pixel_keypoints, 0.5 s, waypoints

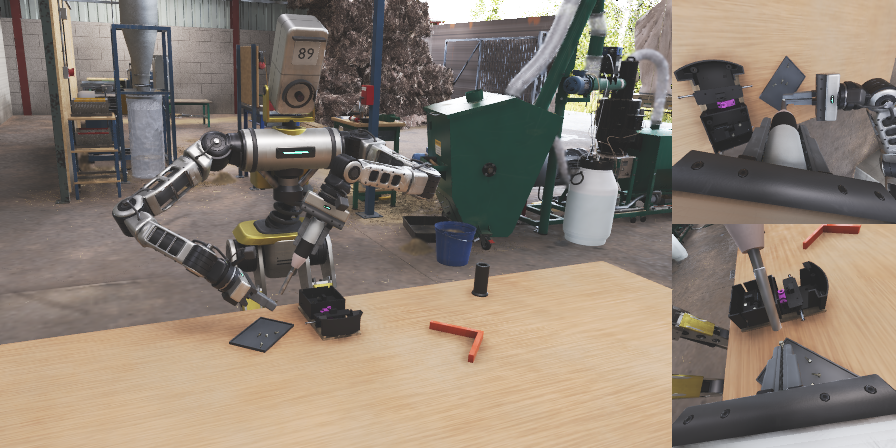R -160 196 1370, 71 54 46, 36 28 -89, 2. L -72 51 1359, -47 88 8, -88 -45 -14, 36. Base. Camera 643, 3 -96 -28

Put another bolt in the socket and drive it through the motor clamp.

R398575498437609496438612501 L492465499461523500478536499 B500500500
